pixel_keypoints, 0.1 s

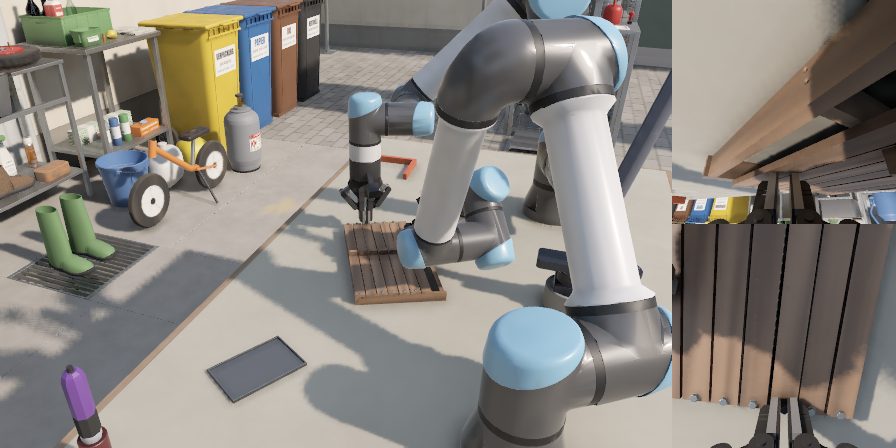R 73 -26 1411, 3 88 47, -98 11 -14, 5. L 178 15 1339, -44 33 83, -79 30 -54, 8. Camera 1454, -2 -88 -47

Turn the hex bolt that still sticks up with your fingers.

R528417500531483500524485501 L603488506569520504579513507
